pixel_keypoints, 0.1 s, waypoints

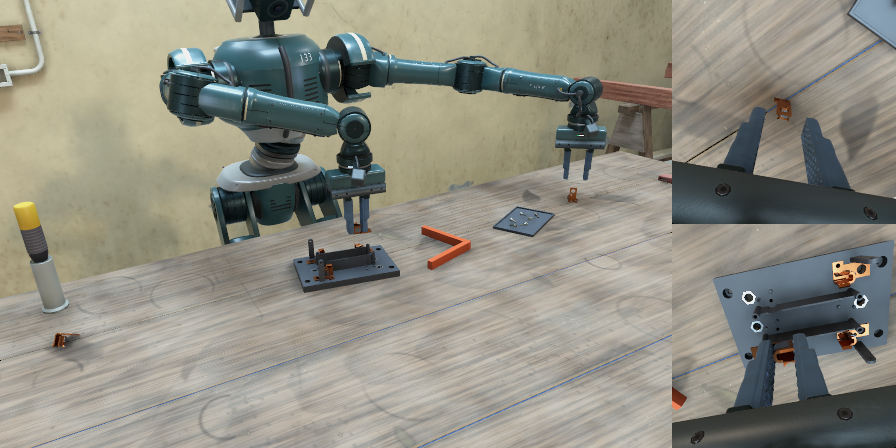R 43 5 1074, 5 91 40, -96 15 -23, 18. L 609 -126 1338, 7 92 39, -93 -9 37, 34. Base. Camera 529, -6 -92 -40

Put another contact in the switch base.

R524439512533520509520523512 L742354500 B499500500
